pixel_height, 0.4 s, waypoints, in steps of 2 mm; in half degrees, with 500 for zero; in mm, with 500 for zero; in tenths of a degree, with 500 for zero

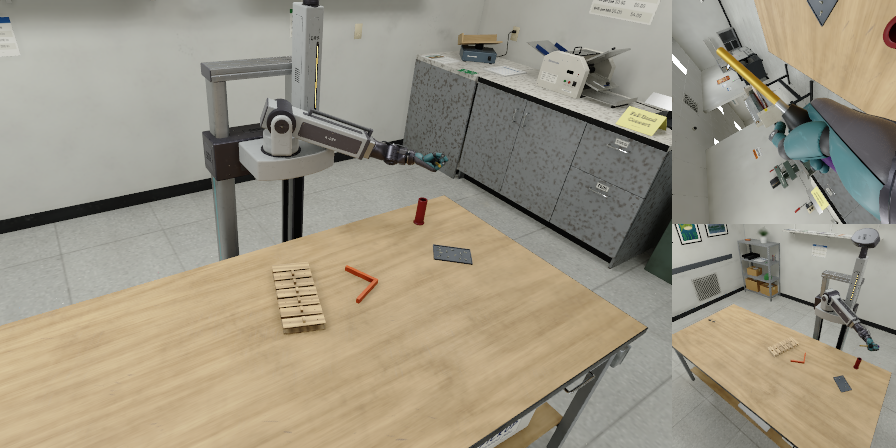R 503 749 1705, 80 -59 1, 53 71 -47, 0, tips 35 65 102, 19 34 78, 5 29 74, -9 26 68, -20 27 68. Base. Camera 1815, 4 55 84, 100 -6 0

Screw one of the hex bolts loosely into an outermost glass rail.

R444156530549513488500t499504498i500499498m500500500r500501493l502500483 B500500500
